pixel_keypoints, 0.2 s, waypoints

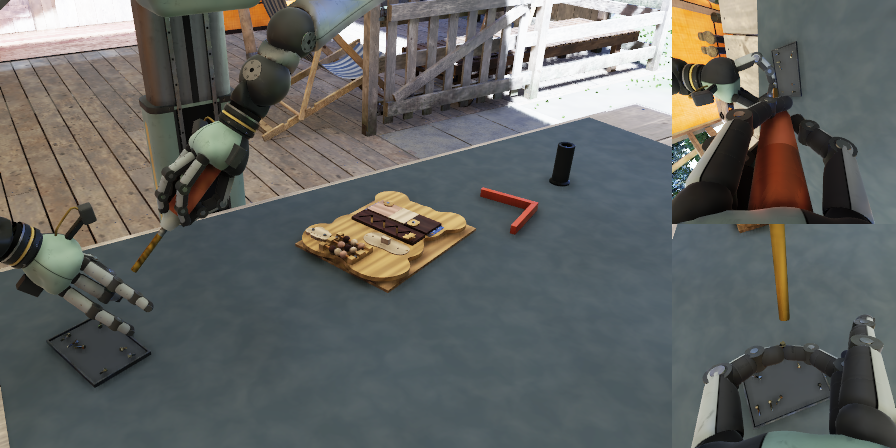R -329 99 921, 60 43 67, 52 42 -74, 0, tips 0 -8 128, 23 84 143, 0 6 130, -23 78 145. L -233 -20 918, -54 84 8, 65 36 67, 27, tips 0 15 144, 23 0 146, 0 -30 147, -23 -1 146. Base. Camera 644, 0 -87 -50

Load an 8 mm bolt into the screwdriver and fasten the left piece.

R213548500t500504498i500505497m500495497r500500500 L385389501352493495335482506t500483492i500499500m500527491r500501500 B500500500
